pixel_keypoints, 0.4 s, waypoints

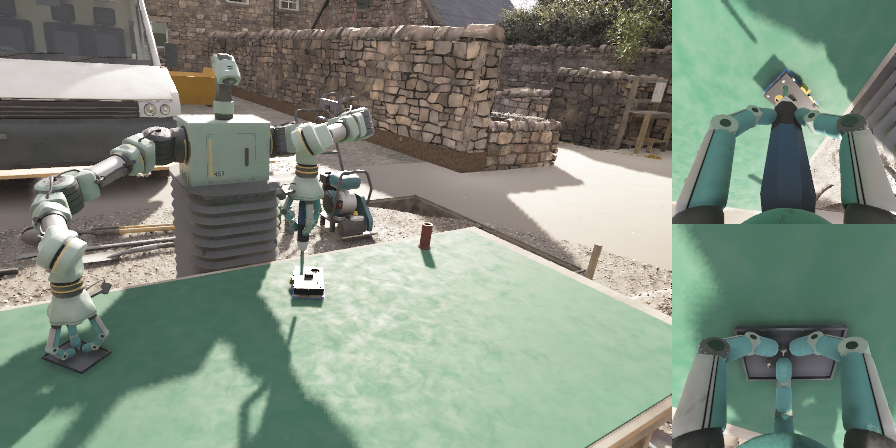R -568 281 979, -6 94 35, 63 31 -72, 16, tips 0 -16 133, 14 8 133, -14 8 133. L -87 12 1202, -7 93 37, -98 -13 14, 26, tips 0 22 144, 17 -8 144, -19 -10 144. Base. Camera 650, 7 -93 -35

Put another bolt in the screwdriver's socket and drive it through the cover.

R232618491t500500500i500500500m500500500 L469441500462503499472506501t500476487i467516475m534519473 B500500500
